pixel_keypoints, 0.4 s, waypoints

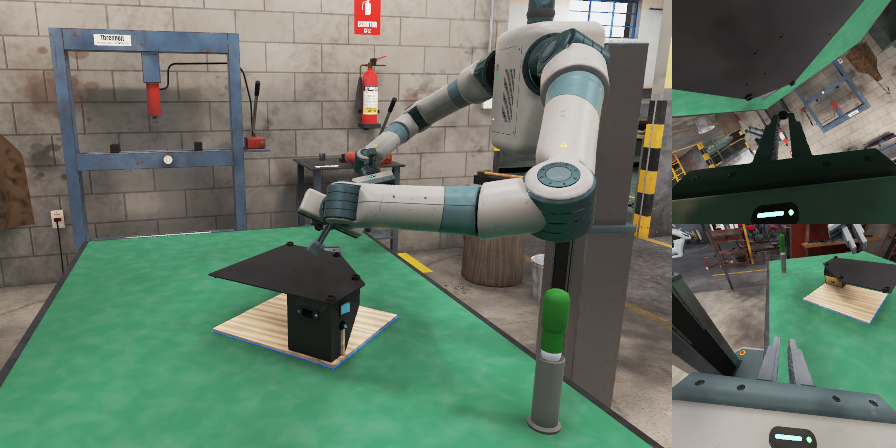R 147 -29 1561, 20 68 -71, -97 22 -6, 15. L -33 -3 1169, -19 12 97, -91 -40 -13, 17. Base. Camera 486, 0 -97 -24

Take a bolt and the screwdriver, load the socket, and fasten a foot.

R525442512535494541527496540 L457475478441508470455511472 B500500500
